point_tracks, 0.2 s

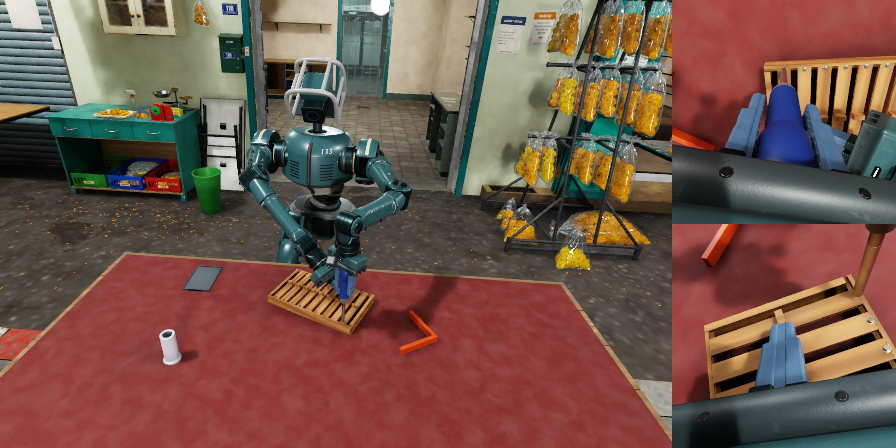R 31 232 1285, 63 76 -14, -59 36 -72, 0. L 26 185 1157, -4 89 45, -72 -34 60, 35. Base. Camera 1625, 3 -88 -47
0: (321.5, 265.8, 1.301)
1: (346.4, 293.0, 1.292)
2: (342.9, 296.1, 1.277)
10: (346.0, 251.0, 1.102)
11: (336.9, 282.2, 1.173)
12: (350.8, 290.5, 1.140)
base: (0.000, 0.000, 0.000)

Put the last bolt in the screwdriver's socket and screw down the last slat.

0: (321.5, 265.8, 1.301)
1: (346.4, 293.1, 1.292)
2: (342.9, 296.1, 1.277)
10: (346.2, 250.8, 1.102)
11: (341.3, 284.5, 1.162)
12: (346.4, 287.5, 1.150)
